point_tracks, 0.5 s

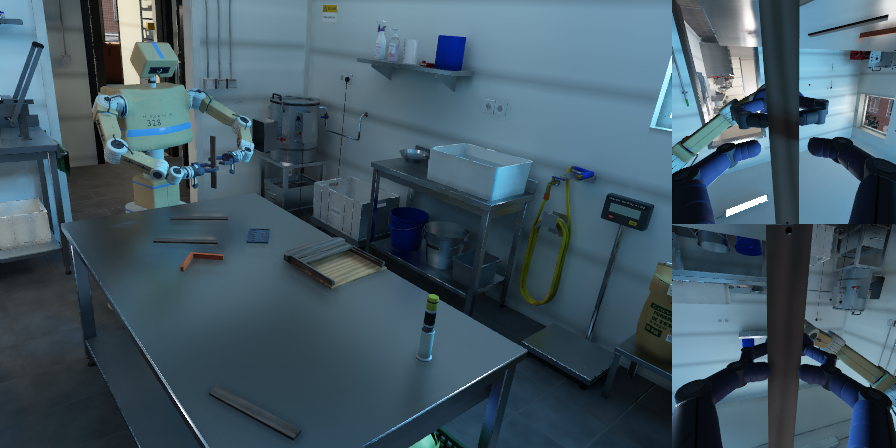R -607 -289 2471, 59 -28 76, -81 -27 52, 25, tips 0 -21 130, 0 21 129. L -604 -309 2468, -51 28 -82, 86 24 -45, 44, tips 0 31 130, 0 -30 131. Base. Camera 894, 7 -93 -37
0: (193.8, 169.7, 2.380)
1: (216.2, 165.9, 2.459)
2: (210.0, 164.0, 2.483)
3: (0.000, -0.021, 0.130)
4: (0.000, 0.021, 0.129)
10: (230.0, 156.9, 2.566)
11: (218.4, 162.2, 2.454)
12: (208.8, 159.7, 2.483)
13: (0.000, 0.031, 0.130)
14: (0.000, -0.030, 0.131)
base: (0.000, 0.000, 0.000)

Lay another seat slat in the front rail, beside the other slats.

0: (193.7, 169.7, 2.380)
1: (215.1, 165.6, 2.463)
2: (211.0, 164.3, 2.479)
3: (0.000, -0.011, 0.124)
4: (0.000, 0.007, 0.123)
10: (227.1, 157.3, 2.554)
11: (216.1, 162.5, 2.440)
12: (206.2, 160.2, 2.467)
14: (0.000, -0.030, 0.130)
